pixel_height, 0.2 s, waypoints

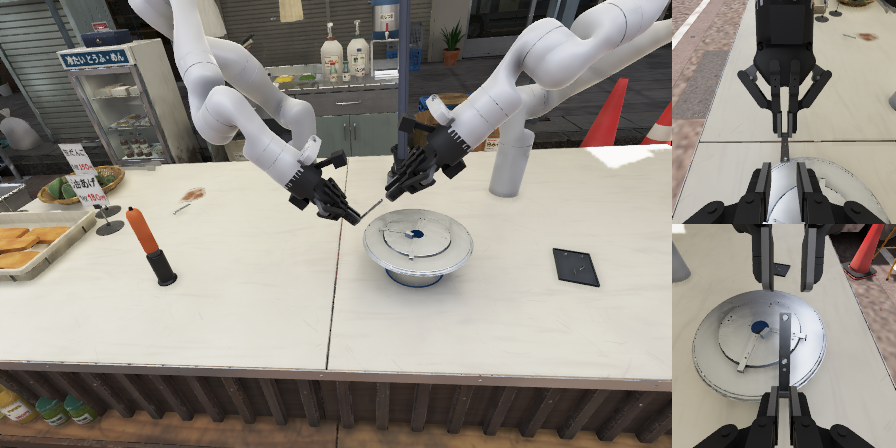R -2 380 573, 70 71 -5, -8 0 -100, 8. L 96 317 563, -70 71 7, 9 -1 100, 23. Camera 574, -4 58 82, 100 8 0

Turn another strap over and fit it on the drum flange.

R348213194500500500492 L393188252
